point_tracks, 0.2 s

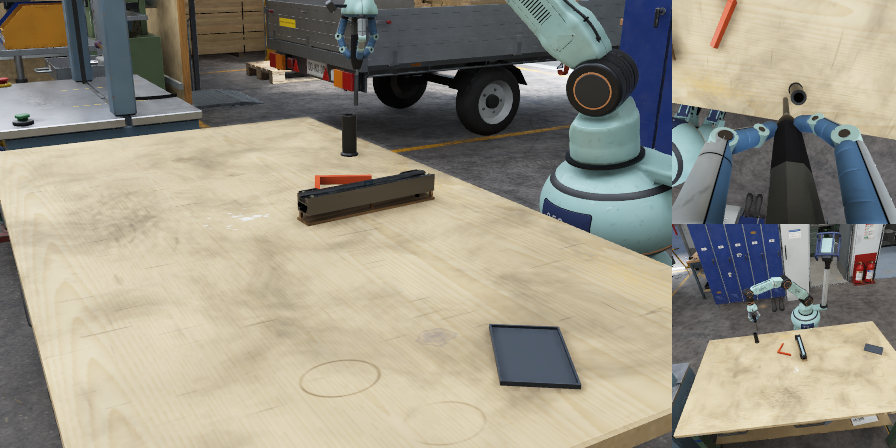R 57 -430 1826, -1 96 30, -12 -29 95, 23, tips 0 -17 145, 22 8 146, -15 10 145. Base. Camera 489, -1 -94 -34
0: (358.5, 2.9, 1.791)
1: (358.8, 53.2, 1.806)
2: (356.3, 52.0, 1.847)
3: (0.000, -0.017, 0.145)
4: (0.022, 0.008, 0.146)
5: (-0.015, 0.010, 0.145)
base: (0.000, 0.000, 0.000)

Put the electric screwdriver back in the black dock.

0: (360.1, 3.6, 1.810)
1: (359.8, 53.2, 1.836)
2: (359.4, 52.1, 1.863)
3: (0.000, 0.010, 0.128)
4: (-0.015, -0.011, 0.118)
5: (0.016, -0.007, 0.120)
